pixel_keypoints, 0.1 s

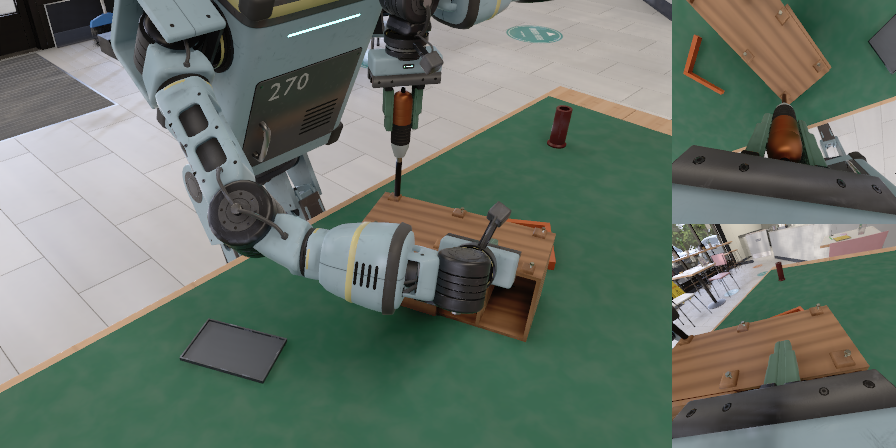R 248 35 988, 41 -18 89, 90 24 -36, 0. L 110 -173 1040, 1 81 58, -99 9 -12, 33. Base. Camera 752, -1 -82 -58

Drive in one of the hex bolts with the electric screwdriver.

R637561503644531504659537502 L569246502551350502577348501 B500500500
